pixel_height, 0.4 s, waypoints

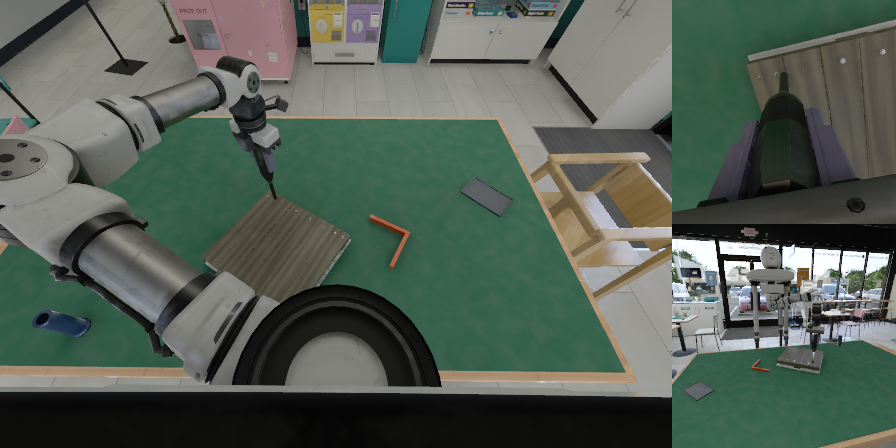R -189 496 502, -1 100 0, 84 0 -55, 34. Base. Camera 700, 0 85 53, 100 0 0

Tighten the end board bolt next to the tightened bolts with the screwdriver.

R272167204501499499490 B500500500
